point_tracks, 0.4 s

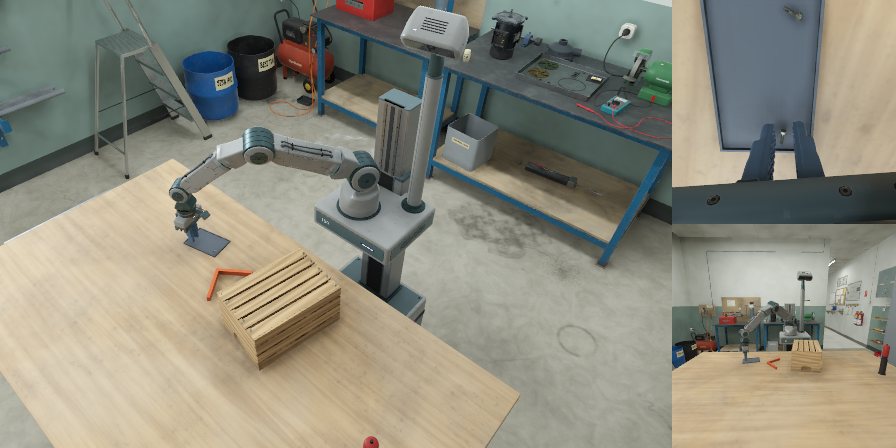R -534 46 1872, -1 73 68, -38 63 -68, 16. Base. Camera 1351, 2 -73 -68
0: (186.5, 211.5, 1.790)
1: (195.3, 232.3, 1.884)
2: (189.8, 238.5, 1.860)
base: (0.000, 0.000, 0.000)

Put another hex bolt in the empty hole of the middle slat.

0: (187.1, 213.3, 1.796)
1: (196.4, 234.5, 1.888)
2: (189.5, 239.4, 1.868)
